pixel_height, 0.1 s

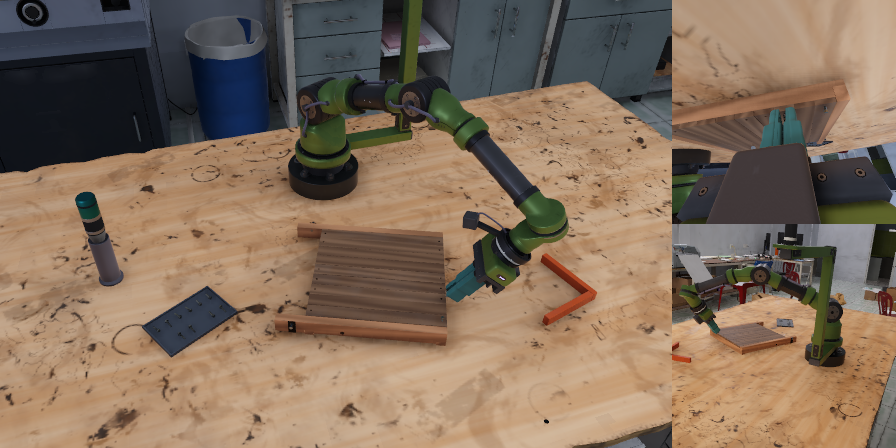R 222 801 778, -58 82 6, -11 0 -99, 6. Camera 857, 0 64 77, 100 0 0

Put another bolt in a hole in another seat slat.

R451290054500500500494
